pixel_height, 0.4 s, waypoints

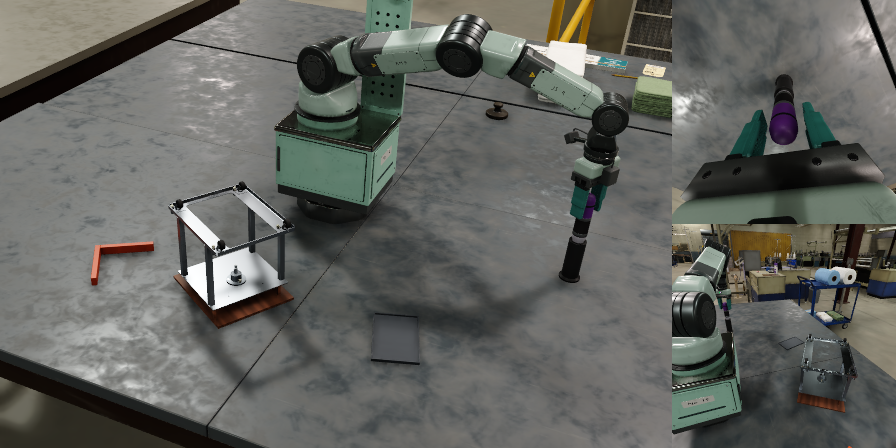R 583 839 1458, -1 100 0, 80 0 60, 52. Camera 1026, 2 53 85, 100 -4 0

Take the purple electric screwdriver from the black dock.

R582217160500500500500
